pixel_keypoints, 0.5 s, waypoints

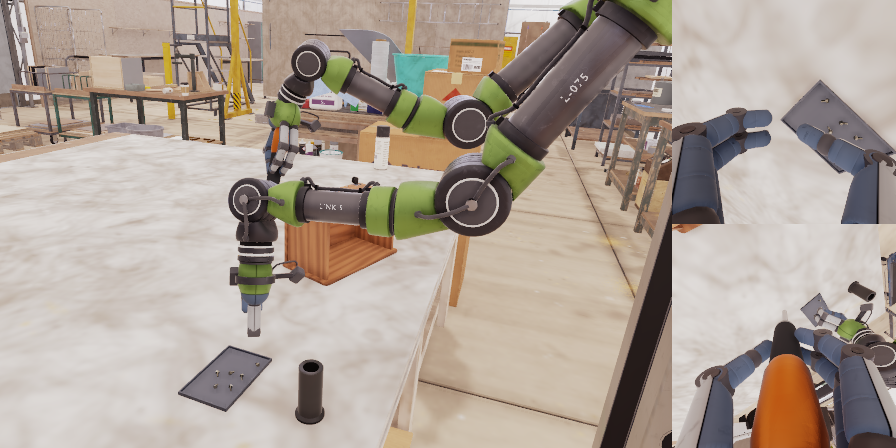R -132 -121 1035, -19 98 -5, 55 6 -83, 19, tips 0 -18 144, 12 19 146, -12 17 146. L -155 176 888, -16 75 64, 14 66 -73, 23, tips 0 21 129, 12 -19 131, -12 -20 131. Base. Camera 565, 4 -93 -35

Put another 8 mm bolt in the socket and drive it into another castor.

R435358473420441459425440472t500520492i500483494m500483493 L415585523413681481422665484t500500500i500500500m500500500 B500500500
